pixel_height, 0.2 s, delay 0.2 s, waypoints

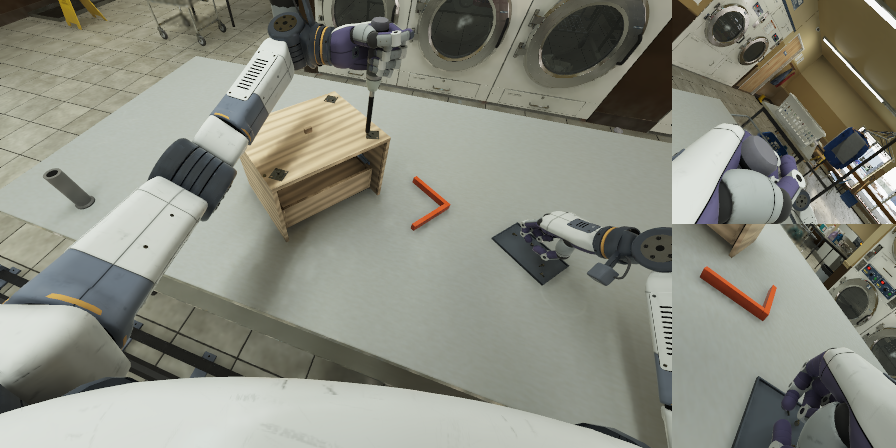R 449 540 327, -5 98 17, -44 -18 88, 2, tips 17 35 106, 18 60 108, 6 43 74, -10 41 66, -21 39 59. L 108 195 469, 55 0 -84, -84 6 -55, 0, tips 35 -65 102, 20 -39 67, 5 -38 67, -9 -33 63, -22 -31 60. Base. Camera 588, 0 81 58, 100 0 0

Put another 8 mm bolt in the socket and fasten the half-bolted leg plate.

R543261021488520499499t500500500i500499500m500500500r500500499l500501500 L403054394500500500500t499496498i501493489m500492489r499489491l500490488 B500501500
